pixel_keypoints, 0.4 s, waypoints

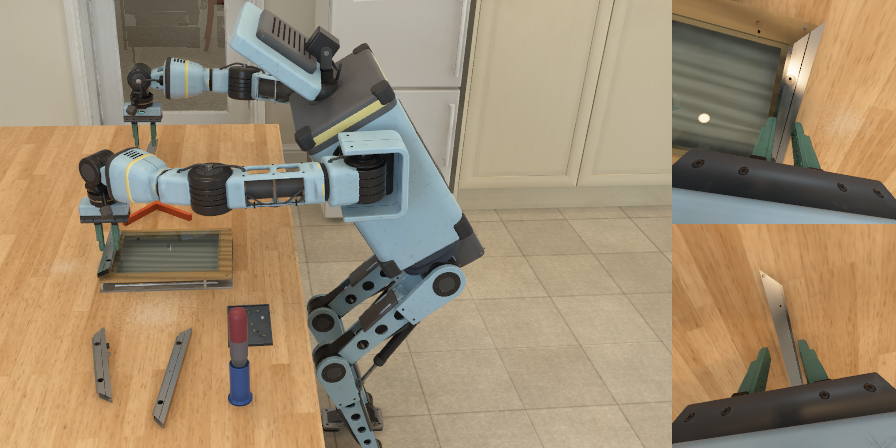R -591 -254 2420, -4 88 47, -100 1 -9, 40. L -556 51 1913, -3 88 48, -99 2 -11, 23. Base. Camera 1043, 4 -88 -48

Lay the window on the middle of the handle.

R307322503320376503300376503 L269465500270530501278529499 B500500500
